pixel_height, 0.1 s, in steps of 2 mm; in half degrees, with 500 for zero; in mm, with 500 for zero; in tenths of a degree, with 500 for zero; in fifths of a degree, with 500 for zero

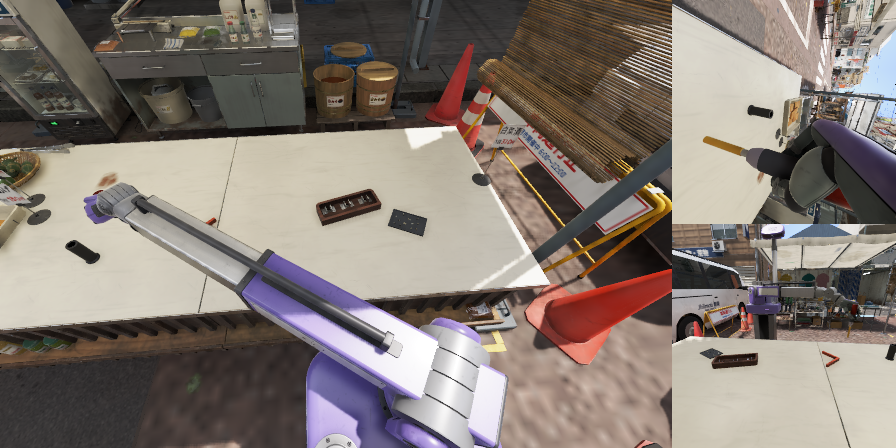R -666 622 506, -27 63 73, -90 10 -41, 11, tips 15 34 121, 21 61 122, 4 60 122, -13 57 120, -28 59 108. Base. Head -5 54. Camera 1653, 0 81 59, 100 0 0

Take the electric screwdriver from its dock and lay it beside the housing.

R118209515500500500489t501511496i499492498m500500500r500500500 B500465501
